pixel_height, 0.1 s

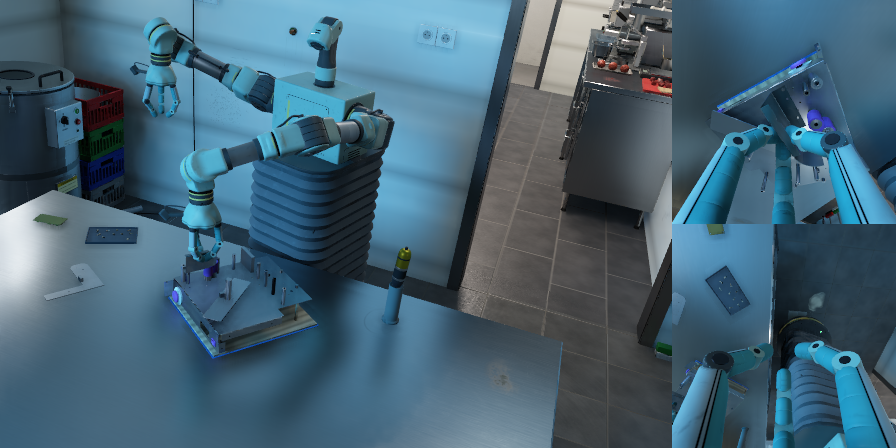R -466 670 1948, 0 100 1, 72 -1 70, 30, tips 0 -23 147, 20 11 146, -20 11 146. L -241 862 1427, 6 99 -9, -59 11 80, 0, tips 0 8 144, 5 -4 143, -6 -4 143. Base. Camera 1025, 5 46 89, 99 -11 0

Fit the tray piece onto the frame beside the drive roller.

R161111355500500500501t500500500i500500500m500500500 L202258157500501500500t500488493i486509490m514508491 B500500500
